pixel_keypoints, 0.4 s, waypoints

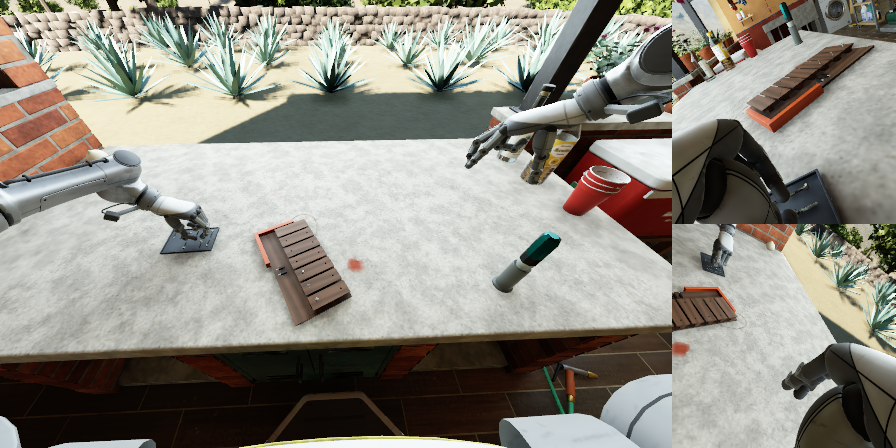R 357 -116 484, 0 70 72, -79 -44 42, 104, tips 9 -10 133, 26 112 135, 7 112 136, -11 43 71. L -424 43 694, 16 77 61, -98 22 -2, 0, tips 18 -39 123, 19 -64 124, 7 -47 80, -11 -44 71. Base. Camera 549, 0 -69 -72

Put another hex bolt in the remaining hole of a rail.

R698331500694433503635406497t500500501i500500500m500500500r500500499 L341479504363526504367524504t500501500i500500500m500500500r500500499 B500500500
